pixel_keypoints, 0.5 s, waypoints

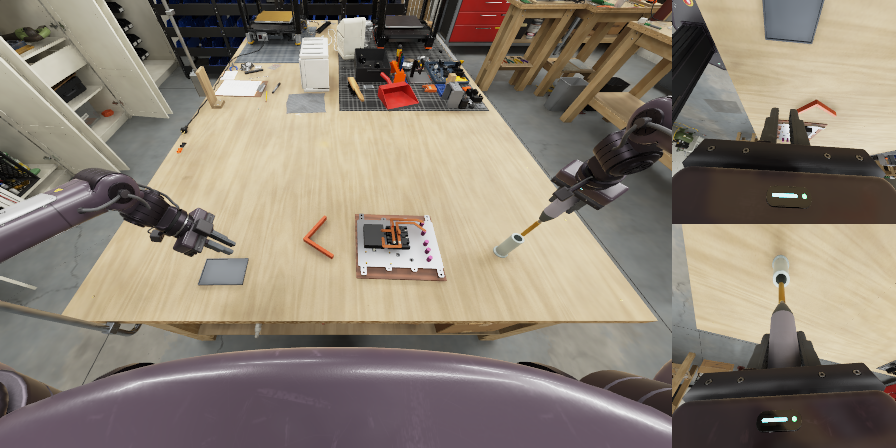R 609 -56 600, 33 37 87, -50 -71 50, 36. L -301 65 629, 55 47 68, 0 -82 57, 15. Base. Head 0 55. Camera 728, 0 -57 -82

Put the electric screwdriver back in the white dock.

R750438519725476531718469501 L350503500 B500500500
